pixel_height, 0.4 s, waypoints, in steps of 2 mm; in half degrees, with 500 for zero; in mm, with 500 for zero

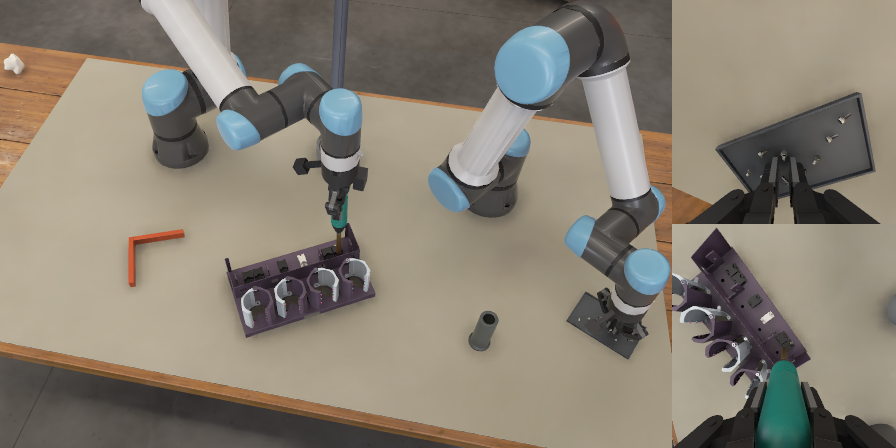R 12 1035 802, 0 100 1, 28 -1 96, 36. L 622 1220 613, 18 98 10, -47 0 88, 10. Camera 2011, 0 81 59, 100 0 0

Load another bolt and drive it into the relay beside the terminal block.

R339203488500500500491 L614324395500500500500
